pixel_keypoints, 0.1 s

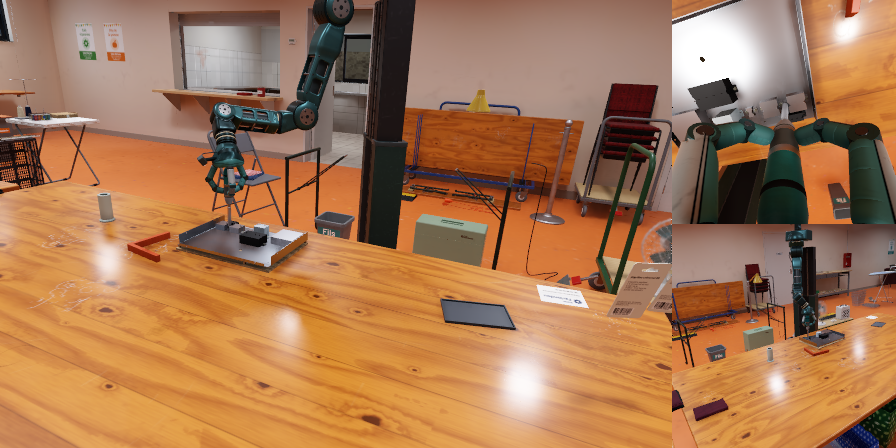R -330 -90 1293, -4 94 33, -38 -32 87, 24, tips 0 -21 135, 18 11 134, -16 10 134. Base. Camera 494, 5 -94 -34

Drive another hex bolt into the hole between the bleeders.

R392398501395457506393454496t501512491i483486486m511497493 B500500500
